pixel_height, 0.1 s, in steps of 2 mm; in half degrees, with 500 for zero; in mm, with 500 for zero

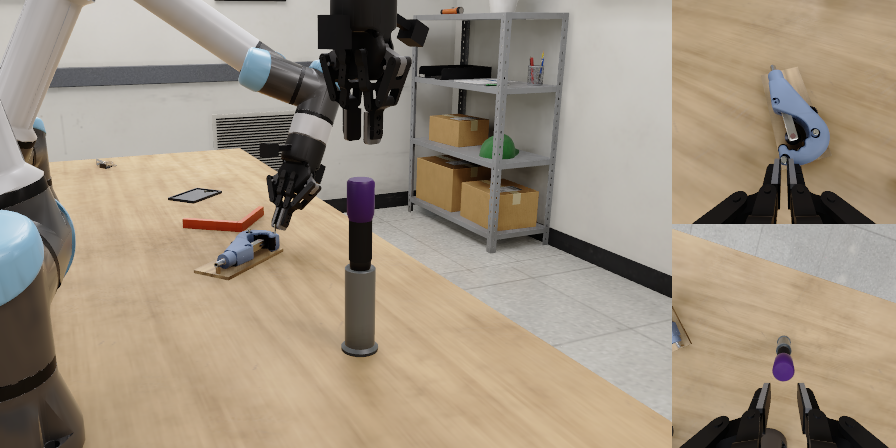R 31 107 781, 0 100 0, 64 0 -77, 28. L -100 336 1177, -31 87 -38, -73 4 68, 6. Camera 1163, 0 29 96, 100 0 0

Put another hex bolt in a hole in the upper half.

L282216412499500500494
